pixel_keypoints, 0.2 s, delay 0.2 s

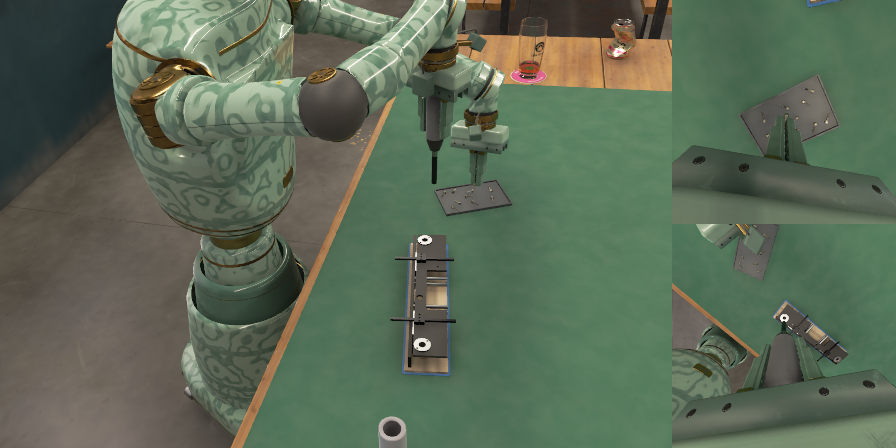R 174 -171 1113, 8 79 61, 70 40 -60, 33. L 306 -97 1372, 4 89 45, -85 -20 49, 2. Base. Camera 856, -9 -78 -62

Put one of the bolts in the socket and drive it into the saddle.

R603244536597334526606339543 L625353513618436459625435463 B500500500
